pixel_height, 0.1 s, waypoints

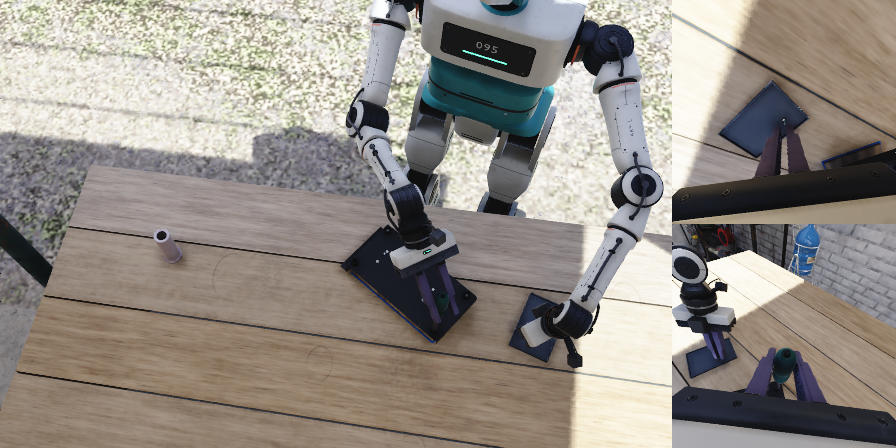R 173 1434 518, 31 69 -65, -90 0 -43, 31. L 386 1627 542, -13 96 25, -89 0 -47, 10. Base. Camera 1661, -3 89 45, 100 4 0

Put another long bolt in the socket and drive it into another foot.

R443311226500500500490 L526328034500500500501 B500500500
